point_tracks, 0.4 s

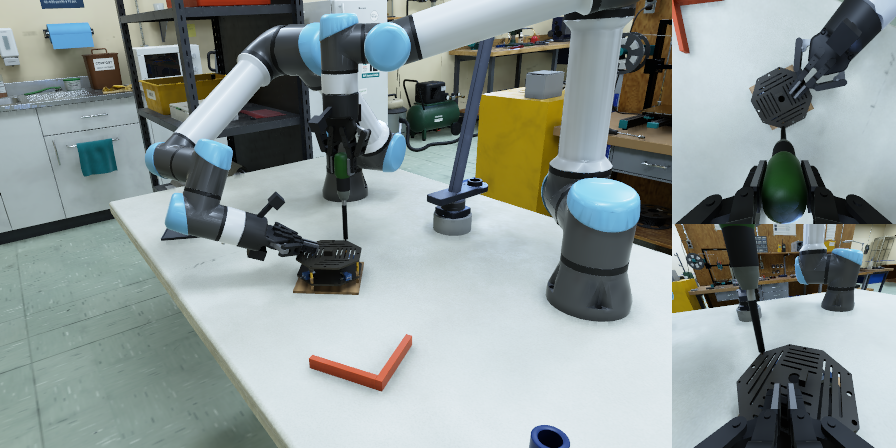R -64 47 1080, 90 25 35, 23 41 -88, 6. L 14 -133 1069, 4 92 38, -82 -20 55, 36. Camera 1295, -5 -92 -38
0: (253.0, 231.3, 1.038)
1: (304.6, 242.0, 1.091)
2: (306.7, 247.4, 1.068)
10: (339.8, 105.7, 1.023)
11: (331.1, 160.2, 1.084)
12: (352.4, 163.5, 1.053)

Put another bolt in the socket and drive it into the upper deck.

0: (253.6, 233.0, 1.039)
1: (304.7, 244.0, 1.094)
2: (307.0, 249.8, 1.069)
10: (339.0, 105.8, 1.023)
11: (332.0, 160.5, 1.081)
12: (349.6, 163.3, 1.056)
